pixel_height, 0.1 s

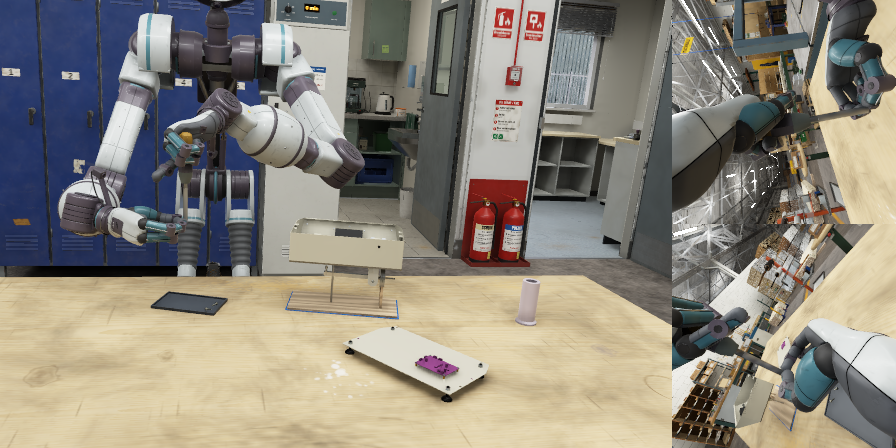R -309 339 1290, 95 2 32, 31 15 -94, 0, tips 22 50 133, 28 66 135, 9 55 85. L -272 200 1233, 46 43 -78, 82 12 56, 0, tips 85 -118 98, 31 -43 86, 7 -47 76. Base. Camera 532, 2 24 97, 100 -6 0

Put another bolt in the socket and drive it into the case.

R186222197500500500500t503503499i500497498m500499500 L198167330499500499500t498500501i501499495m500496496 B500500500
